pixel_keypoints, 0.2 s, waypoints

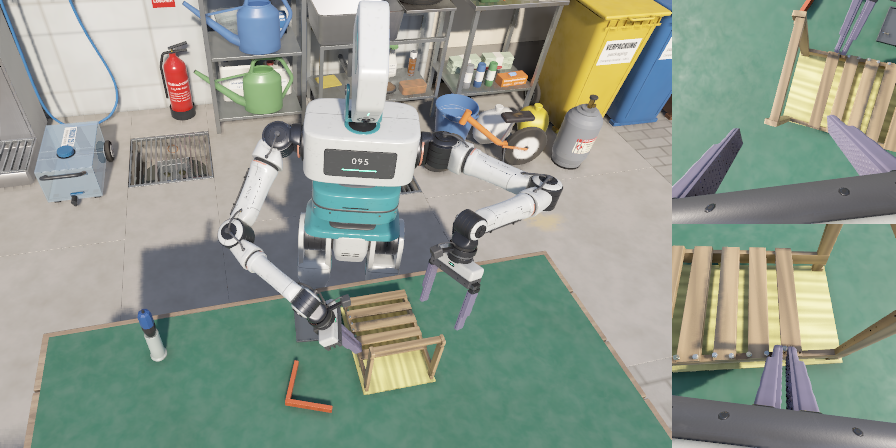R 59 356 1507, 53 58 61, 3 71 -70, 6. L 277 226 1366, -17 87 47, -59 -47 66, 116. Base. Camera 1395, 4 -70 -71

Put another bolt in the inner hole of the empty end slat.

R496654501518679499518686503 L616571500 B500500500
